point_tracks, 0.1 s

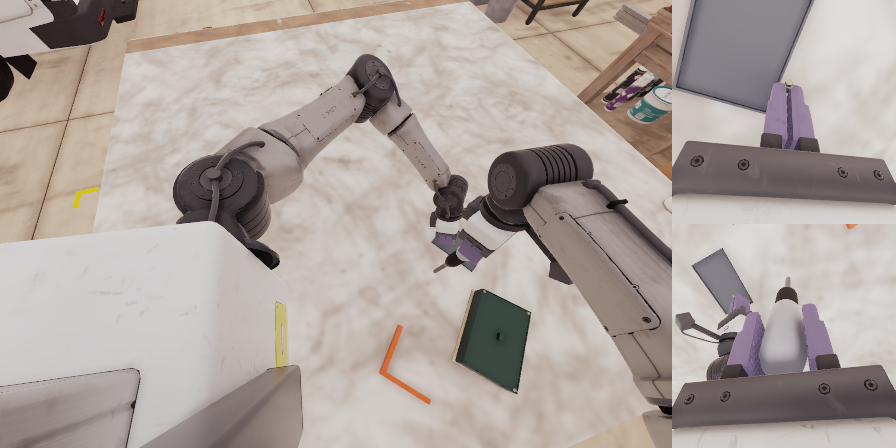R 264 43 416, 11 58 81, -82 51 -25, 34. L 340 47 686, 26 73 63, -45 67 -59, 2. Base. Camera 1461, 0 -42 -91
0: (510.6, 204.3, 0.319)
1: (486.6, 238.4, 0.423)
2: (467.2, 253.9, 0.409)
10: (448.4, 208.0, 0.611)
11: (445.5, 240.9, 0.680)
12: (446.6, 235.8, 0.693)
base: (0.000, 0.000, 0.000)

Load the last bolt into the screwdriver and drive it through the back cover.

0: (509.7, 206.4, 0.321)
1: (482.2, 242.3, 0.422)
2: (470.2, 252.0, 0.414)
10: (438.3, 205.4, 0.627)
11: (441.2, 242.2, 0.674)
12: (443.9, 237.9, 0.687)
